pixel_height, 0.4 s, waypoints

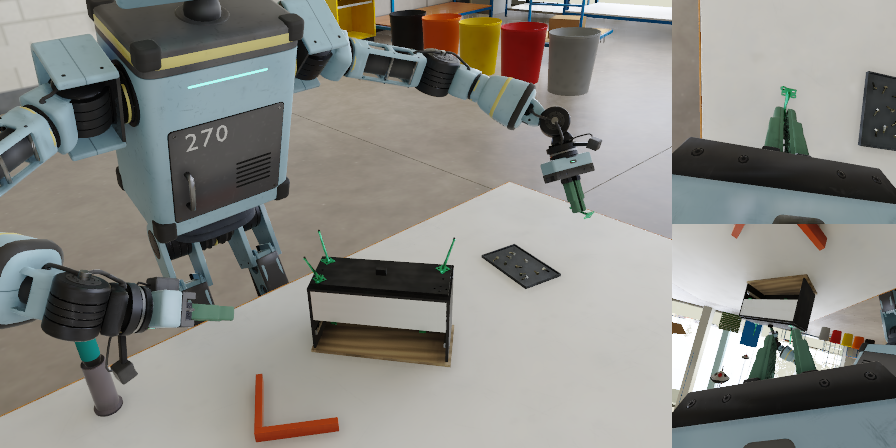R -211 512 684, 69 50 52, -72 42 55, 22. L 527 645 1196, 20 85 -49, -92 -1 -39, 4. Base. Camera 716, -3 48 88, 100 7 0

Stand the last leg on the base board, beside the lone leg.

R219313203 L575214093508544473497 B500500500
